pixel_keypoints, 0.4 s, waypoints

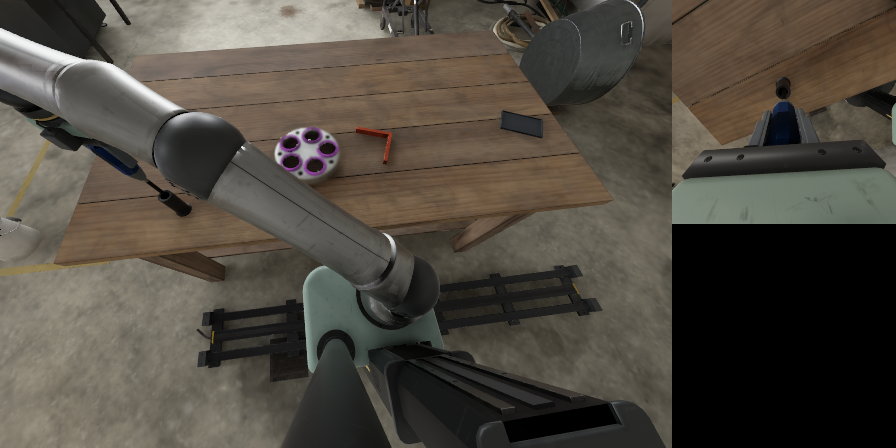R -478 -143 498, 1 41 91, 98 18 -9, 33. Base. Camera 630, 0 -40 -91

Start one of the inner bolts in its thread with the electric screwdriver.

R315282553345361535363358550 B500500500
